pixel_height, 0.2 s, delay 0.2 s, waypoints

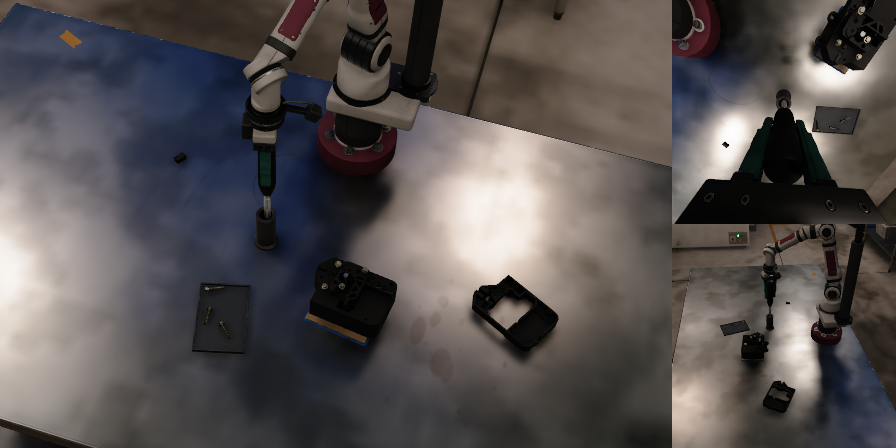R -55 1351 1132, 0 100 -1, -4 -1 -100, 33. Camera 1568, 4 80 60, 100 -5 0

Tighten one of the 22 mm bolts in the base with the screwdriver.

R269169233500499500468
